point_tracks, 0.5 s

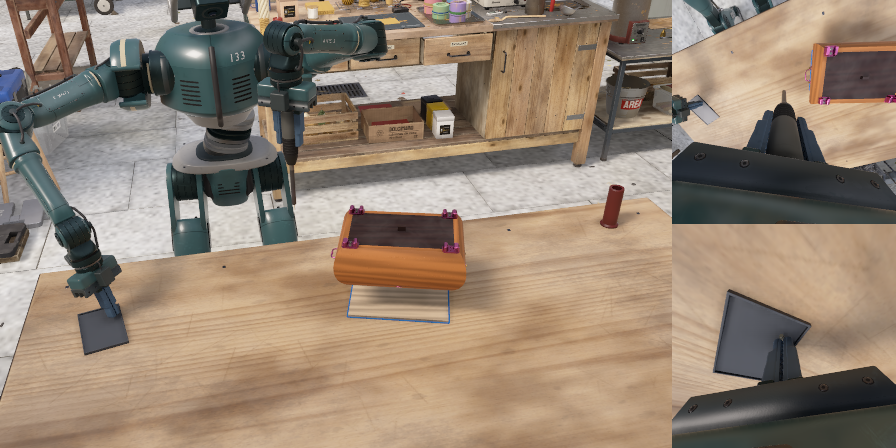R -521 202 1553, 28 88 39, 45 -48 75, 2. L -96 -178 1389, 2 85 52, 93 18 -33, 32. Base. Camera 994, -3 -85 -53
0: (89.2, 266.0, 1.507)
1: (107.9, 312.6, 1.545)
2: (114.4, 307.3, 1.561)
10: (285.3, 82.0, 1.326)
11: (300.3, 139.1, 1.381)
12: (277.7, 135.8, 1.397)
base: (0.000, 0.000, 0.000)

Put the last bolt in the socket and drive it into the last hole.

0: (87.0, 266.7, 1.506)
1: (104.4, 314.3, 1.541)
2: (113.4, 307.0, 1.564)
10: (285.1, 81.5, 1.325)
11: (293.1, 137.6, 1.385)
12: (284.4, 136.3, 1.392)
